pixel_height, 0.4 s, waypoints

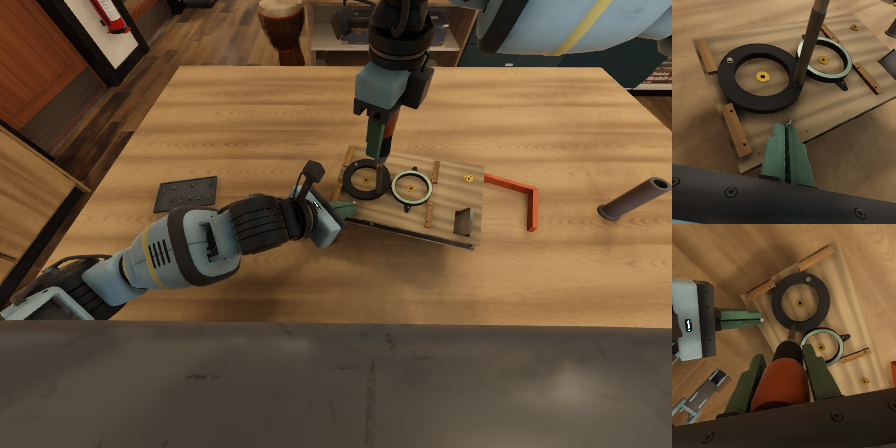R 71 255 308, 1 100 3, 52 -3 85, 39. L 26 404 278, 65 56 52, 60 4 -80, 2. Base. Camera 495, 0 86 51, 100 0 0

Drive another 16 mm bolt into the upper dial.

R338114299498499504461 L331203109530479462498 B500500500
